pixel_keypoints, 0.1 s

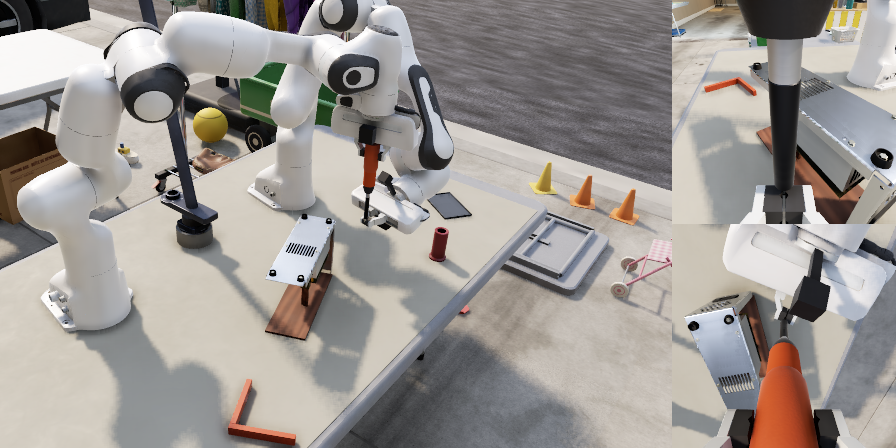R 83 -163 1462, -5 84 54, 91 27 -33, 35. L 79 -8 1567, -72 48 -50, -69 -42 59, 2. Camera 1012, 6 -85 -53

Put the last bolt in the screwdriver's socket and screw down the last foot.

R539319499531391496539394504 L563460500526489503536499497
